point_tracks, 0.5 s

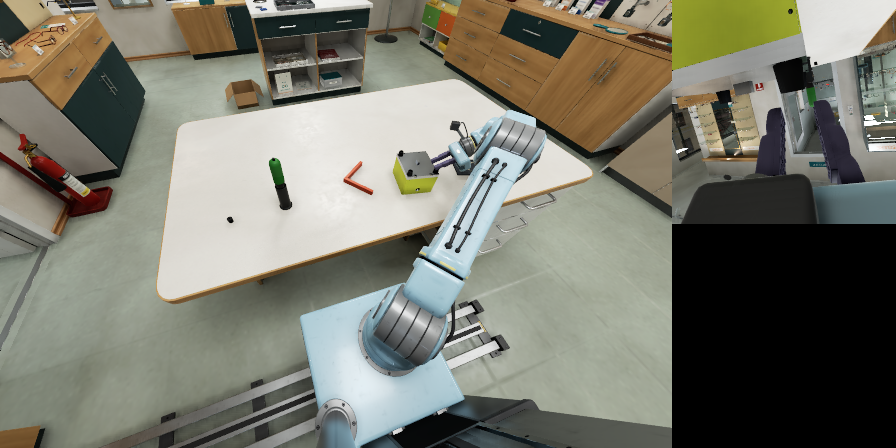R 350 -221 788, -85 35 38, 6 80 -59, 24. Base. Camera 1408, 0 -58 -82
0: (471.5, 143.5, 0.742)
1: (432.4, 156.3, 0.801)
2: (436.5, 164.2, 0.775)
base: (0.000, 0.000, 0.000)

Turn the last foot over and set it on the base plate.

0: (458.5, 140.6, 0.700)
1: (418.9, 151.4, 0.777)
2: (420.2, 160.6, 0.747)
